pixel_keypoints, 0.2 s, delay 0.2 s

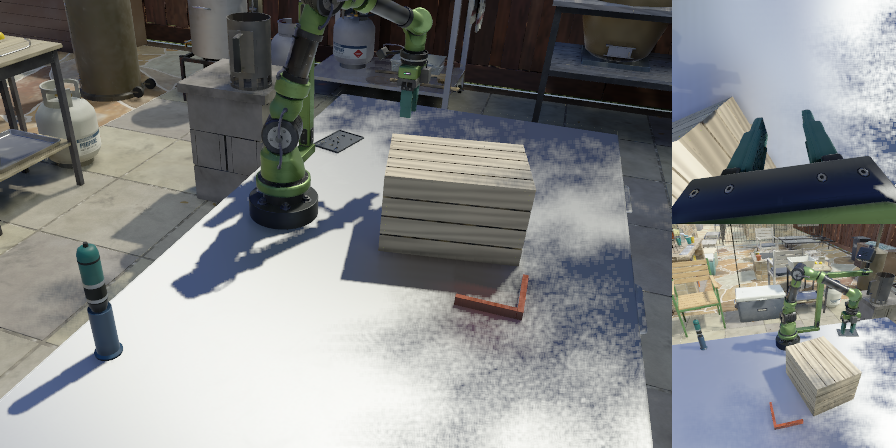R 189 -299 1561, -4 86 51, 36 -46 81, 45. Camera 745, 3 -86 -51

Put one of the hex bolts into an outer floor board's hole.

R559265557552333561559325549
